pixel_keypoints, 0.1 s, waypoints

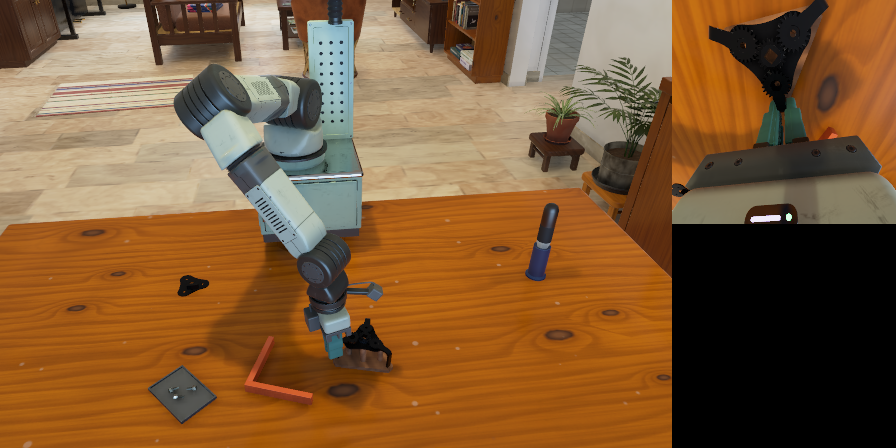R -5 244 1039, 7 81 58, 34 52 -78, 10. Camera 817, -1 -84 -55

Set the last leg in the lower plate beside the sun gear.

R491619501495679497498689505
